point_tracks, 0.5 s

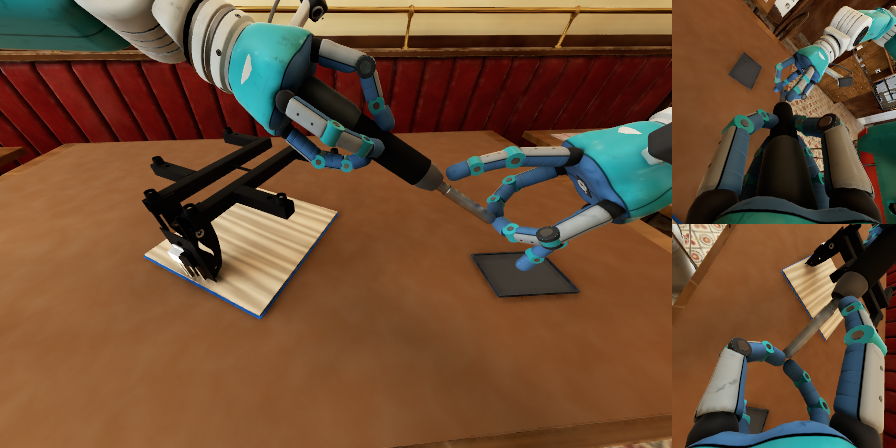R 170 -2 245, -69 43 58, 21 -65 73, 2, tips 0 -8 110, 76 0 121, 0 8 111, -85 0 118. L 33 -80 211, 87 45 17, 46 -65 -60, 22, tips 0 17 122, 18 0 123, 0 -18 122, -18 0 123. Base. Head 12 42. Camera 1120, 0 -74 -67
0: (658.0, 153.9, 0.175)
1: (493.5, 227.6, 0.237)
2: (487.4, 214.4, 0.253)
3: (0.000, -0.008, 0.110)
4: (0.076, 0.000, 0.121)
5: (0.000, 0.008, 0.111)
6: (-0.085, 0.000, 0.118)
10: (250.8, 64.5, 0.191)
11: (383.2, 117.0, 0.199)
12: (358.5, 156.3, 0.224)
13: (0.000, 0.017, 0.122)
14: (0.018, 0.000, 0.123)
15: (0.000, -0.018, 0.122)
16: (-0.018, 0.000, 0.123)
base: (0.000, 0.000, 0.000)
head: (0.211, 0.733)

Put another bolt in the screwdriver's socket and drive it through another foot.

0: (657.1, 152.6, 0.175)
1: (494.7, 231.9, 0.230)
2: (484.3, 209.2, 0.258)
3: (0.000, -0.017, 0.112)
4: (0.094, 0.000, 0.111)
5: (0.000, 0.014, 0.111)
6: (-0.094, 0.000, 0.111)
10: (251.7, 64.5, 0.191)
11: (379.6, 124.4, 0.203)
12: (363.7, 149.8, 0.219)
13: (0.000, -0.011, 0.102)
14: (-0.024, -0.003, 0.087)
15: (0.001, 0.022, 0.087)
16: (0.023, -0.004, 0.089)
head: (0.213, 0.732)
